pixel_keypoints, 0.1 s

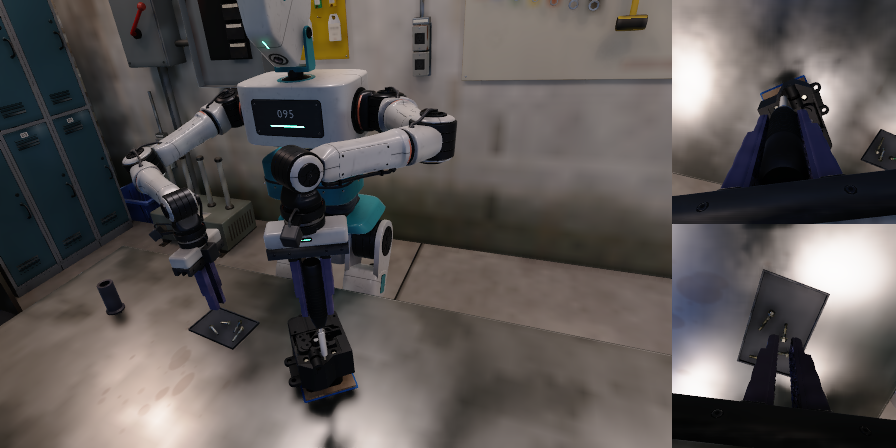R -285 185 1017, 18 87 45, 33 -48 81, 14. L -32 145 745, 9 87 48, -100 9 3, 33. Base. Camera 703, -9 -87 -48

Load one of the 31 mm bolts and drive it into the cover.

R365551500376621497386606503 L472538502475624502486623503 B500500500
